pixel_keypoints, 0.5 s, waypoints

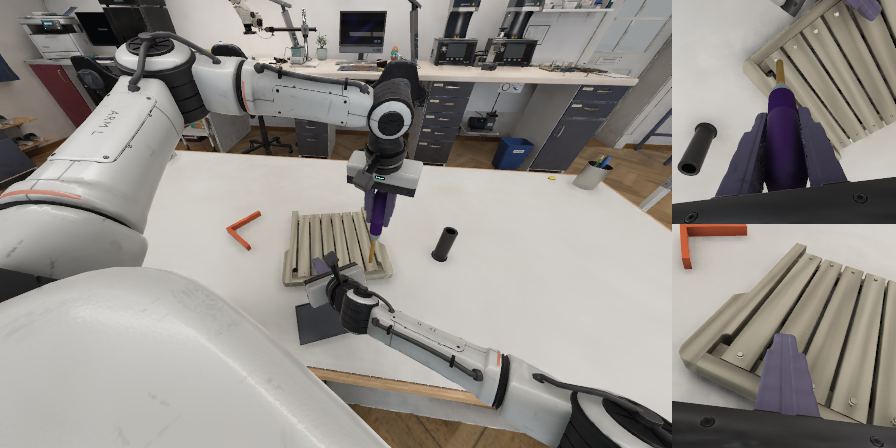R -53 110 630, -36 -16 92, 91 -28 31, 0. L 100 -13 531, 9 58 81, -92 -26 29, 30. Base. Head 38 42. Camera 1307, 0 -74 -67

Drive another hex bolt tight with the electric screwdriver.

R496586516477565513487560517 L531428495522481493538488498 B500500500 E501500
